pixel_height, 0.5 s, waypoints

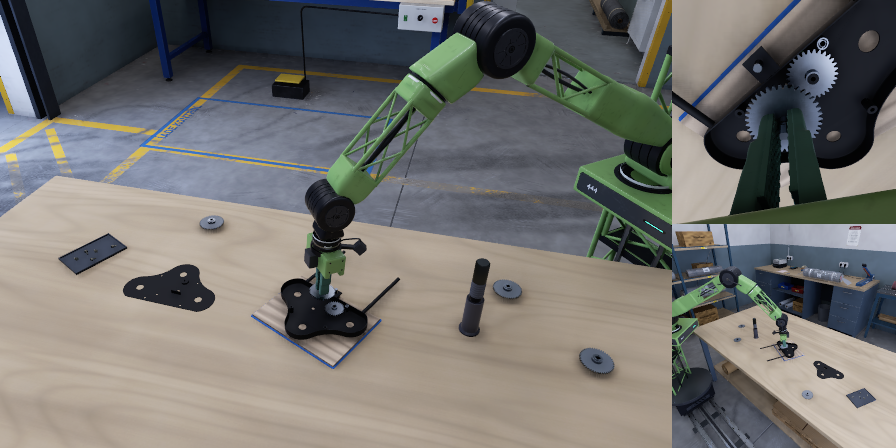R -31 872 933, -8 100 -4, 42 0 -91, 9. Base. Camera 923, 0 59 81, 100 0 0

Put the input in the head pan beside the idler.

R310299037493437507491 B500500500
